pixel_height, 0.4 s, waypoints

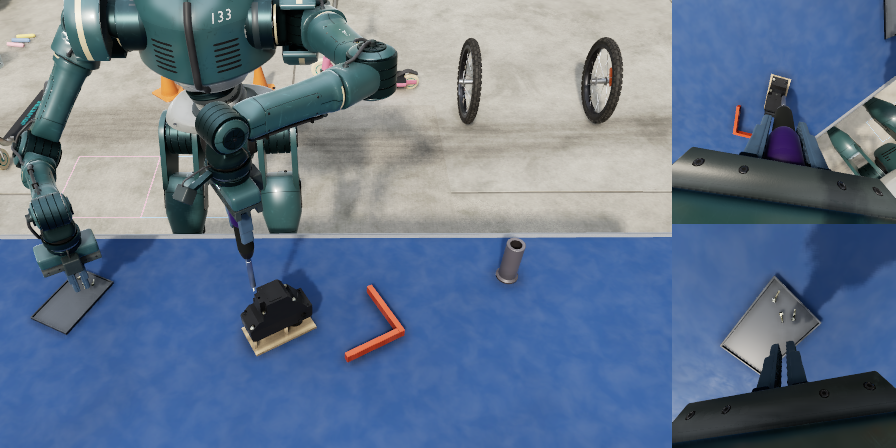R -539 982 781, -5 100 -2, 86 5 51, 9. L -167 736 703, 1 100 0, -52 1 85, 35. Base. Camera 1035, -1 72 69, 100 1 0

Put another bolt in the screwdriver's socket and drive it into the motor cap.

R079283052501506495501 L240226301500500500465
